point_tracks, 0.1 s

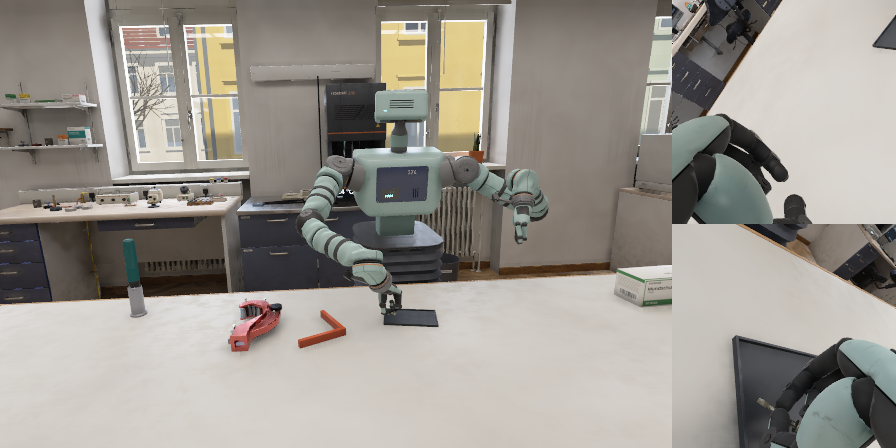R 152 255 1105, 3 98 22, 78 -16 61, 0, tips 15 33 90, 16 46 91, 6 37 57. L 551 59 1194, 3 97 22, 29 -22 93, 7, tips 15 -25 91, 15 -54 92, 5 -36 62. Base. Camera 515, -3 -97 -22
0: (389.5, 273.4, 1.079)
1: (387.1, 315.2, 1.099)
2: (392.0, 313.0, 1.111)
3: (0.015, 0.033, 0.090)
4: (0.016, 0.046, 0.091)
5: (0.006, 0.037, 0.057)
10: (520.2, 203.4, 1.167)
11: (516.8, 241.4, 1.206)
12: (518.1, 243.8, 1.181)
13: (0.015, -0.025, 0.091)
14: (0.015, -0.054, 0.092)
15: (0.005, -0.036, 0.062)
base: (0.000, 0.000, 0.000)

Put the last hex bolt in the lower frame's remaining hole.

0: (388.4, 273.5, 1.080)
1: (385.9, 315.2, 1.100)
2: (390.8, 313.1, 1.113)
3: (0.015, 0.035, 0.089)
4: (0.016, 0.044, 0.090)
5: (0.006, 0.036, 0.057)
15: (0.005, -0.037, 0.061)
